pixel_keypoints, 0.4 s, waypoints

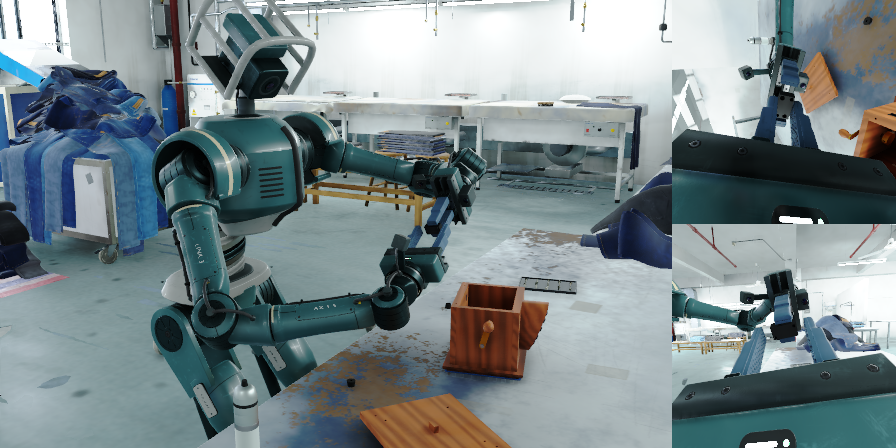R 181 16 1336, 43 -61 67, 82 -5 -57, 49. L 192 3 1351, -42 61 -67, 37 79 49, 17. Base. Camera 623, -2 -97 -24

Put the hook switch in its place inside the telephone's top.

R572572501580511500610509502 L617448500600510499595491501
